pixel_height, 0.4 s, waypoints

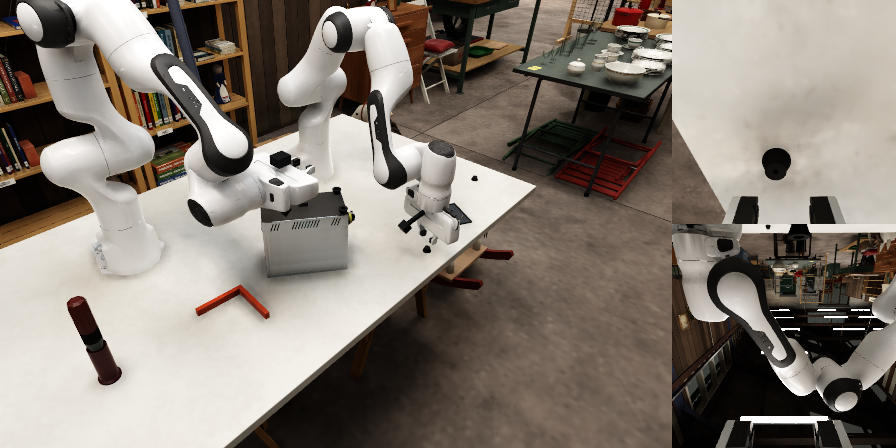R -79 517 958, 70 0 72, -72 0 70, 38. L 271 796 1053, 0 100 0, -51 0 86, 32. Camera 847, 0 58 81, 100 0 0

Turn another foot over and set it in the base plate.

R301165330 L427244021
